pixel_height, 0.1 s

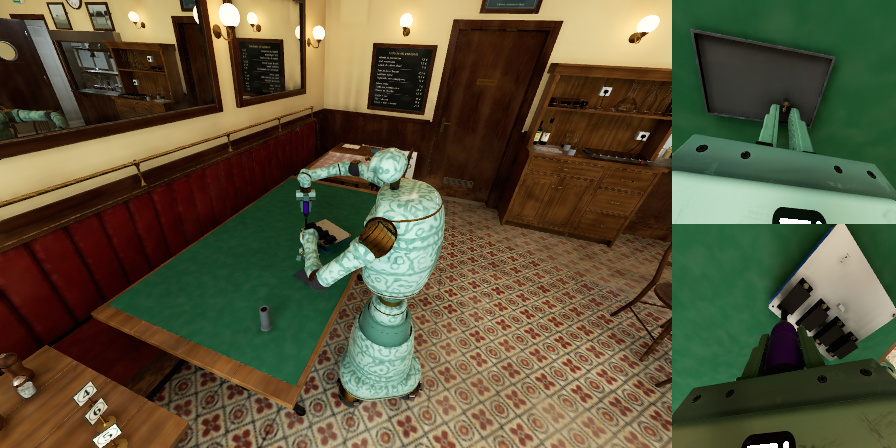R -145 807 1489, 0 100 0, 99 0 14, 37. L -96 978 1137, 0 100 0, -73 0 68, 15. Base. Camera 996, 2 52 86, 100 -4 0

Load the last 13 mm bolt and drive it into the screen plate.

R305209184499500500491 L309269016500500500500 B500500500
